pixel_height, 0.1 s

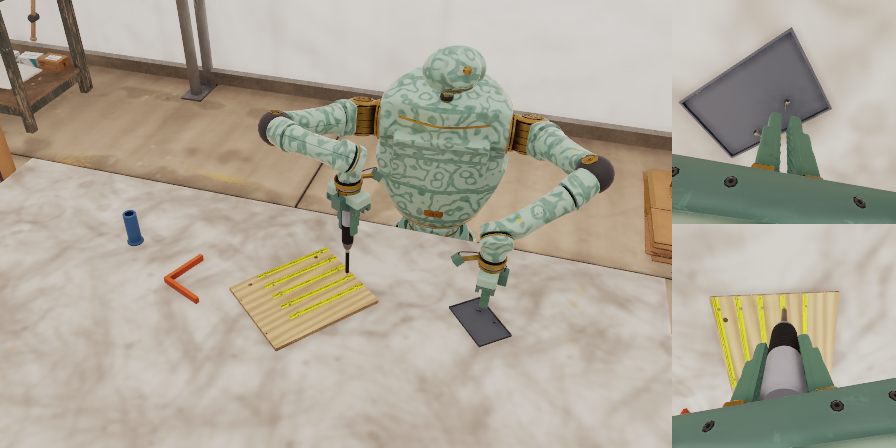R 32 1046 1331, 1 100 0, 69 0 -72, 30. L 382 1195 1213, 0 100 -1, 36 0 93, 8. Base. Camera 1240, 0 61 79, 100 0 0

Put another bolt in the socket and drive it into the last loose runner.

R347228187500500500490 L483303035500499500501 B500500500
